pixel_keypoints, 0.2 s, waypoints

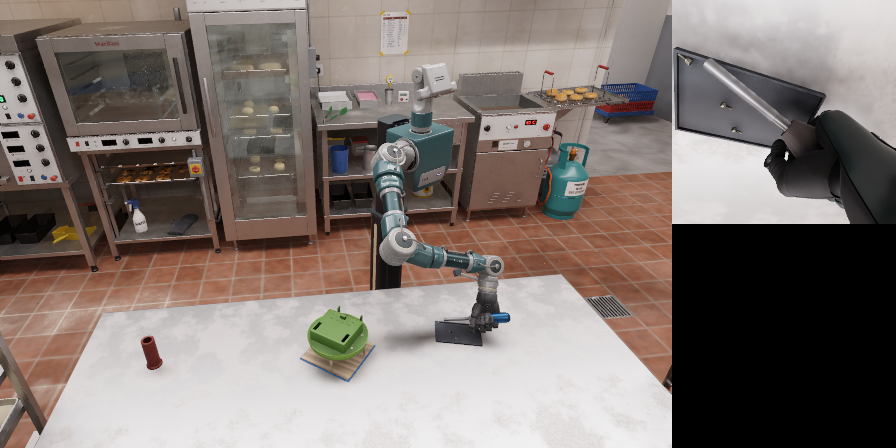R 449 349 1431, -38 72 -58, 33 69 64, 0, tips 35 63 103, 20 36 69, 5 34 69, -9 31 65, -21 30 63. Base. Camera 1069, -2 -87 -50

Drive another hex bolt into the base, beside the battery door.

R646616500639659500639664500t499502499i501509485m500512490r498513489l500510485 B500500500
